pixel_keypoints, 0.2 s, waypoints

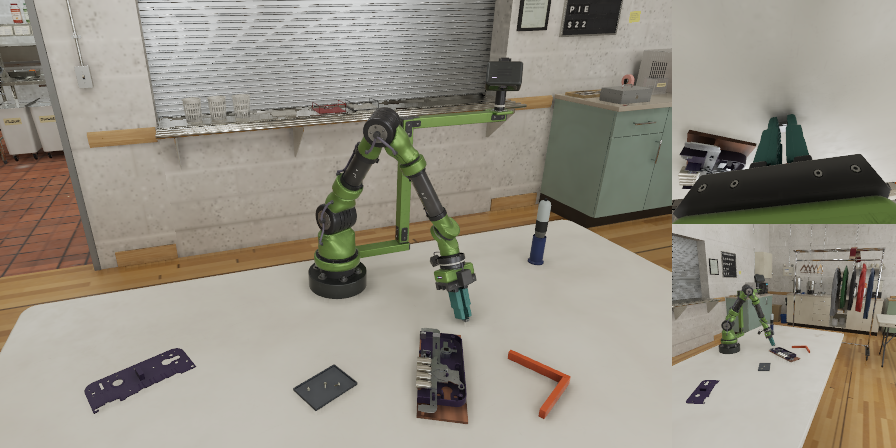R 325 228 1219, 22 97 7, 86 -23 46, 12. Camera 725, -2 -91 -40

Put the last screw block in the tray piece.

R617560494621630498627626496
